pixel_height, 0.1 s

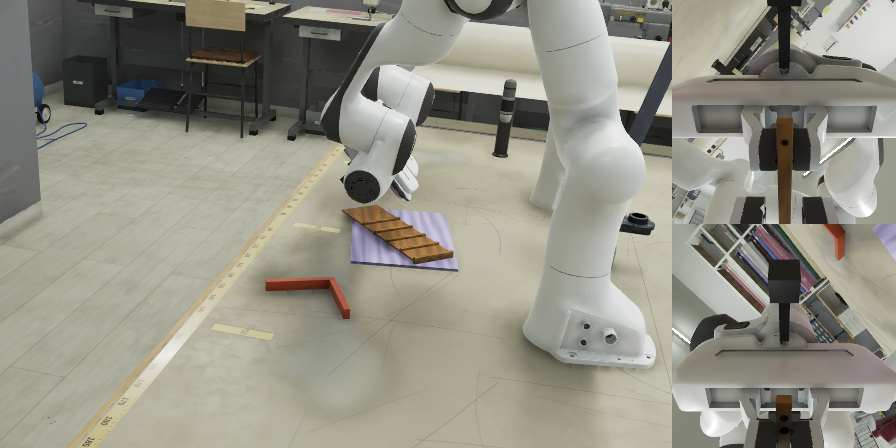R 136 523 1762, -23 0 -97, 66 74 -16, 7. L 149 506 1730, 23 0 97, -66 -74 16, 20. Camera 701, 3 37 93, 100 -7 0

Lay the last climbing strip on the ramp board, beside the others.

R380149177500500500493 L388145195500500500500
